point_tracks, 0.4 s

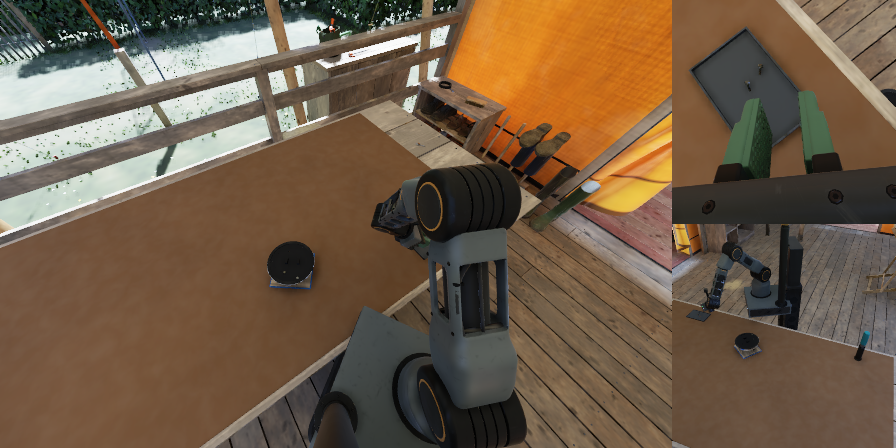R 287 49 739, 78 34 52, 4 81 -59, 24. Base. Head 25 56. Camera 736, 0 -56 -83
0: (399.7, 225.5, 0.676)
1: (421.1, 232.3, 0.752)
2: (424.8, 243.7, 0.726)
base: (0.000, 0.000, 0.000)
head: (0.437, 0.977)

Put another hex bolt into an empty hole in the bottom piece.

0: (426.3, 216.8, 0.708)
1: (440.9, 230.0, 0.788)
2: (441.4, 244.0, 0.756)
